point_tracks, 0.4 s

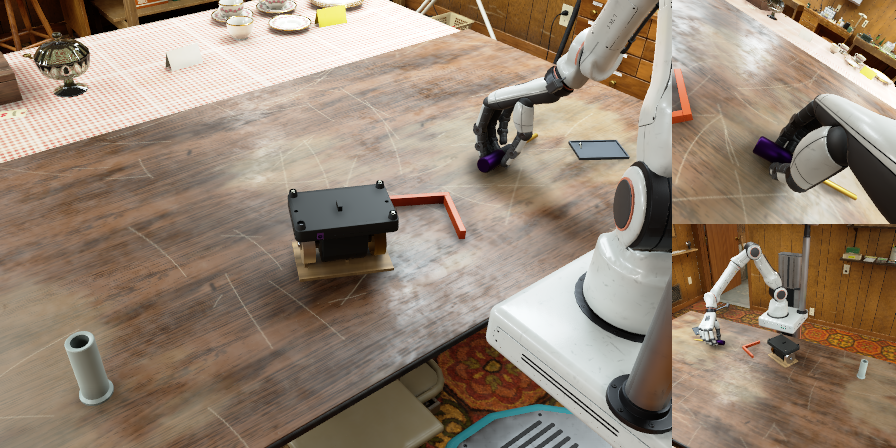R 350 -152 1436, -14 87 47, -73 -42 55, 28, tips 21 40 177, 30 89 178, 6 88 178, -17 86 172, -39 86 155. Camera 766, 0 -80 -60
0: (509.4, 101.1, 1.379)
1: (504.1, 157.5, 1.423)
2: (485.4, 149.7, 1.449)
3: (0.021, 0.040, 0.177)
4: (0.030, 0.089, 0.178)
5: (0.006, 0.088, 0.178)
6: (-0.017, 0.086, 0.172)
7: (-0.039, 0.086, 0.155)

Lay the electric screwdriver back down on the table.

0: (509.1, 101.9, 1.380)
1: (500.9, 157.0, 1.428)
2: (487.9, 151.6, 1.446)
3: (0.022, 0.075, 0.165)
4: (0.029, 0.067, 0.170)
5: (0.006, 0.081, 0.175)
6: (-0.017, 0.080, 0.170)
